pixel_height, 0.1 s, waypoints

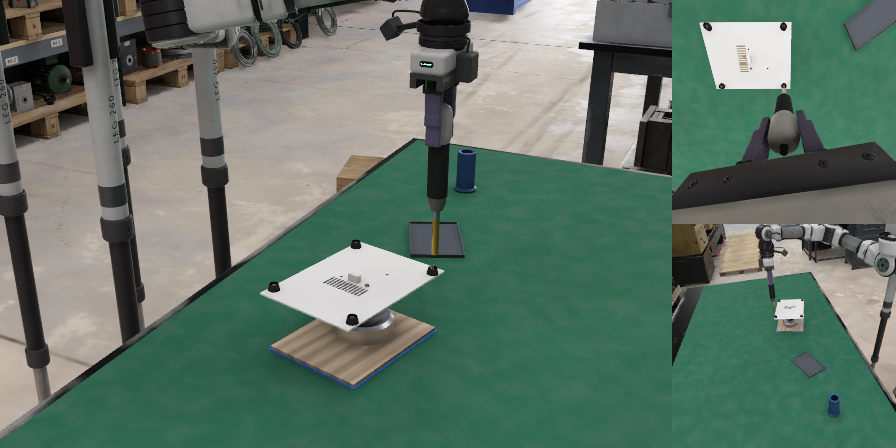R 138 357 1118, 0 100 0, 46 0 89, 35. Base. Camera 670, 0 40 92, 100 1 0

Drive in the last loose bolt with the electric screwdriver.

R435142297500500500466 B500500500
